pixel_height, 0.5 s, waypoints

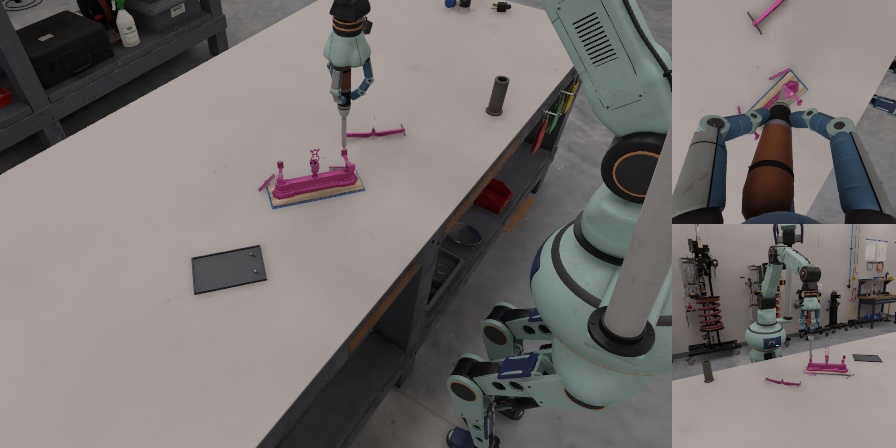R 18 602 955, -1 100 4, 54 4 -84, 22, tips 0 -26 145, 14 6 143, -14 7 143. Base. Camera 836, 0 73 69, 100 1 0

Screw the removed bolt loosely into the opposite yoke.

R345095231500500500485t500530483i479482482m522481481
